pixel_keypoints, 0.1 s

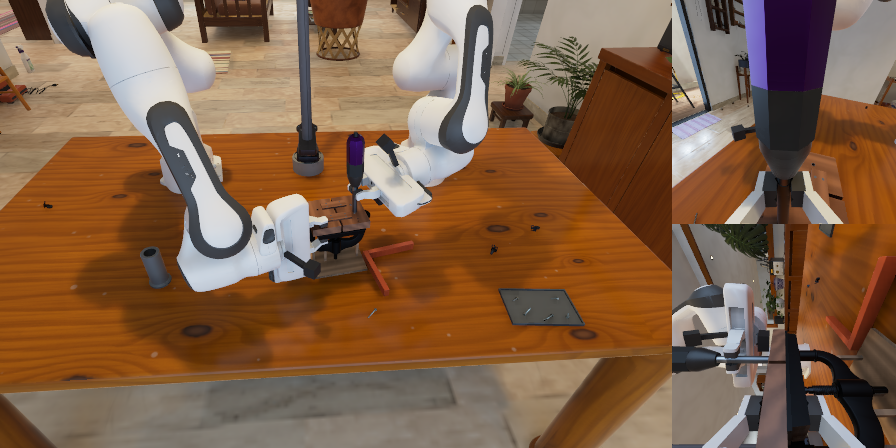R -30 15 834, 89 -28 37, -1 78 63, 34. L 45 -69 822, -88 37 -30, -47 -62 63, 10. Camera 669, 1 -78 -63

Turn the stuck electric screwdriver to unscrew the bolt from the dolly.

R431535501485503513485514488 L567422501517445496521453504
